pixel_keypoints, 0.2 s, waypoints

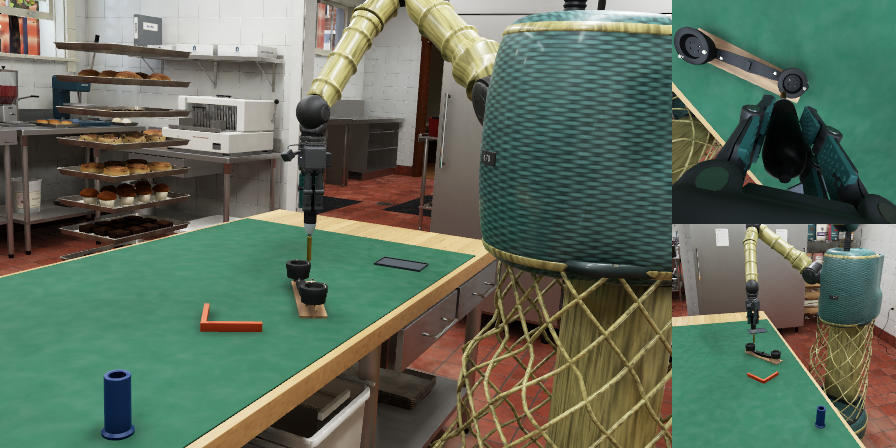R -66 -56 1734, -4 98 21, -28 -21 94, 32. Base. Camera 523, 5 -98 -20

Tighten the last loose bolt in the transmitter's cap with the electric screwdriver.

R475400501476470504471466498 B500500500
